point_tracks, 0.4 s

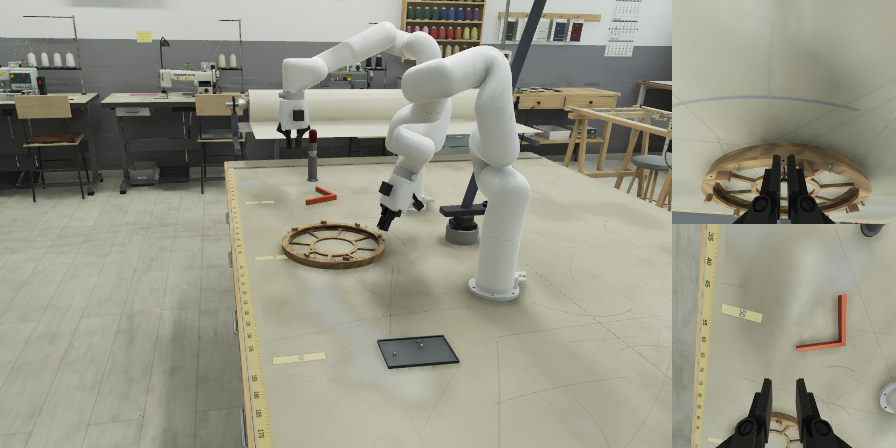R -150 -292 1928, -2 94 35, 89 -14 43, 24. L 151 -6 1679, -36 91 20, 40 35 -85, 6. Camera 645, 2 -93 -35
0: (292.7, 106.5, 1.885)
1: (287.0, 141.2, 1.918)
2: (298.5, 140.3, 1.937)
10: (399.0, 185.3, 1.655)
11: (385.9, 222.6, 1.668)
12: (381.9, 219.7, 1.690)

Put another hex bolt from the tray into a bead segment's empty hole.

10: (398.4, 186.2, 1.657)
11: (385.0, 223.2, 1.672)
12: (381.9, 220.9, 1.690)
